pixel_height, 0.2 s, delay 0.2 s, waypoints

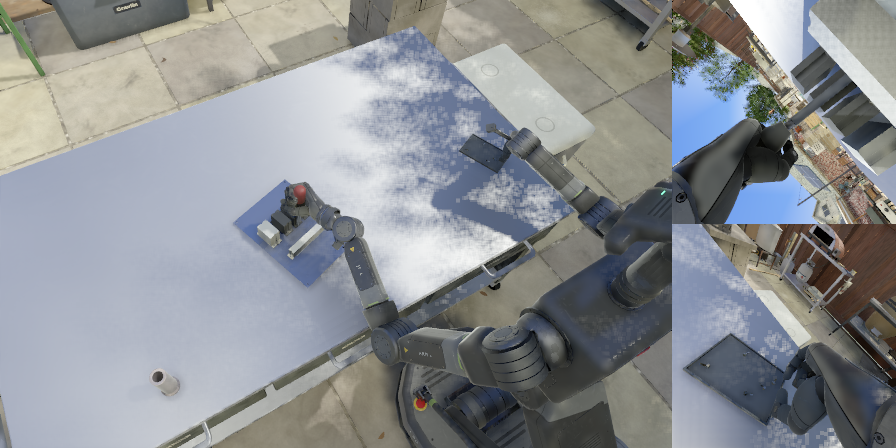R 605 1200 967, -6 100 8, 53 -4 85, 6, tips 18 32 107, 18 62 108, 7 43 74, -10 40 66, -22 39 60. L -115 1094 698, -100 4 0, 0 -8 -100, 0, tips 35 -63 103, 20 -36 71, 5 -35 70, -9 -30 65, -21 -29 64. Base. Camera 1244, 4 87 50, 100 -4 0

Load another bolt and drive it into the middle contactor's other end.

R495157014500500500499t500500500i500499500m500500500r500500499l500500500 L275194180500500501500t500498499i501493484m500490486r499488490l500488482 B500500500
